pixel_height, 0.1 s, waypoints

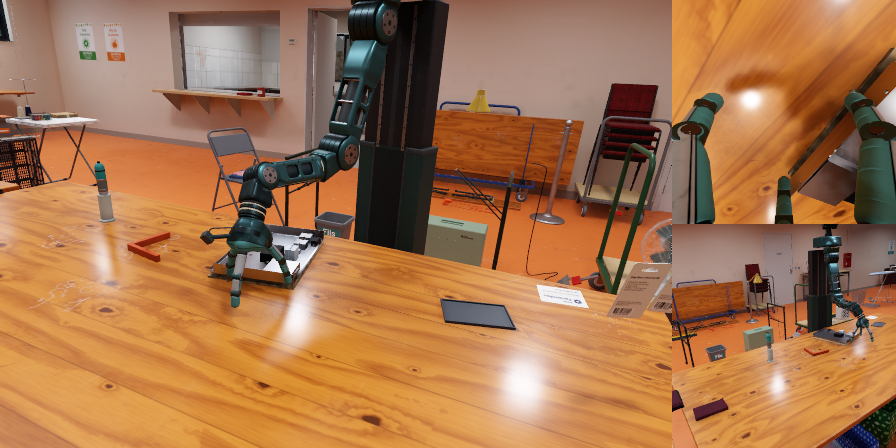R -173 459 860, 0 100 0, 22 0 98, 148, tips 0 -84 153, 73 42 153, -73 42 152. Base. Camera 494, 2 34 94, 100 -5 0

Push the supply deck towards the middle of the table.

R252280033500499500499t500500500i499499500m501499500 B500500500
